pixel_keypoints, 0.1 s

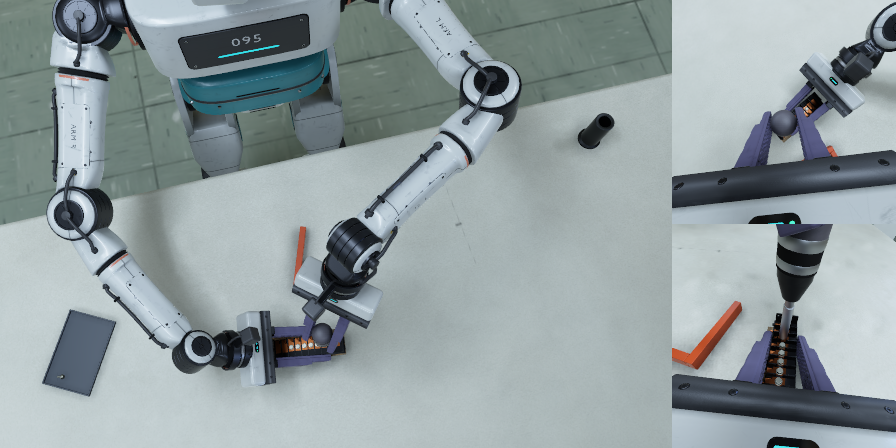R -28 233 1234, 82 6 57, 12 96 -27, 38. L -26 193 1088, -20 63 75, -90 -43 12, 35. Base. Camera 1278, 1 -28 -96

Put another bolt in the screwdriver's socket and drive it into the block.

R430683500483660499486698501 L498612505473659504496678505 B500500500
